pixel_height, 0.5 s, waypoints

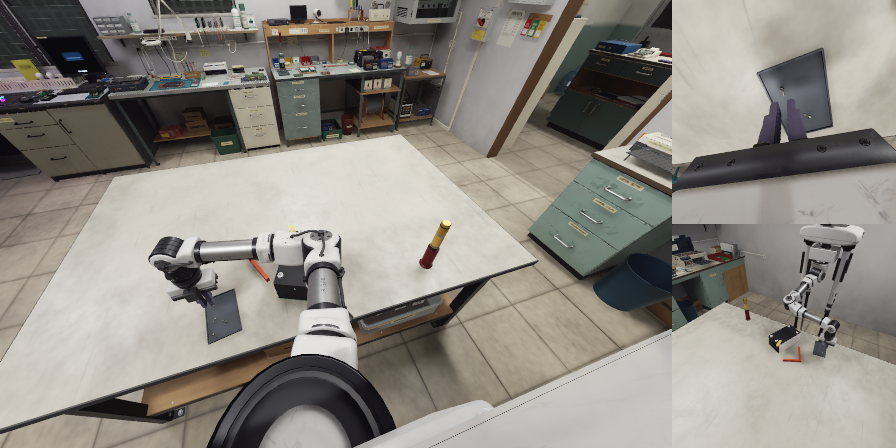R -389 666 306, 2 100 -8, 94 0 33, 10. Base. Head -17 47. Camera 721, 0 73 69, 100 0 0

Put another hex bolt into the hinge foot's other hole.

R211300021500501500500 E501500
